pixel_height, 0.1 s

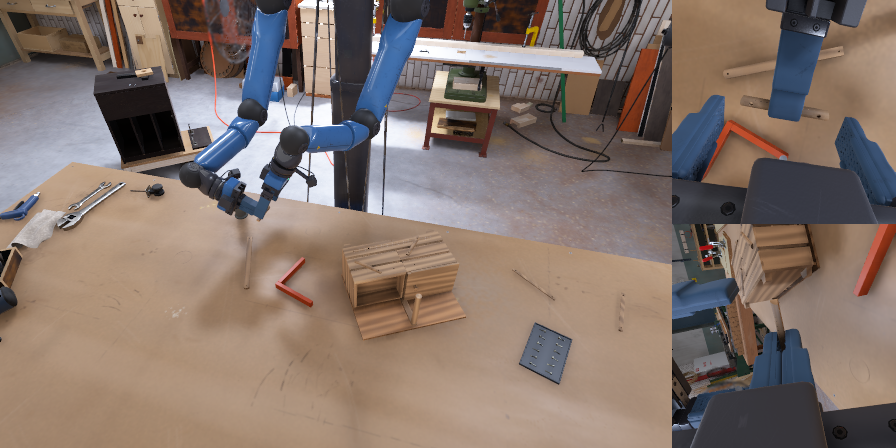R -227 755 902, 87 40 -28, -43 90 -3, 5. L -207 725 901, -43 90 -4, 24 15 96, 94. Base. Camera 948, -1 67 75, 100 1 0

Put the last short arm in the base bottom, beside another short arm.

R260211193500500500501 L265204218500500500501
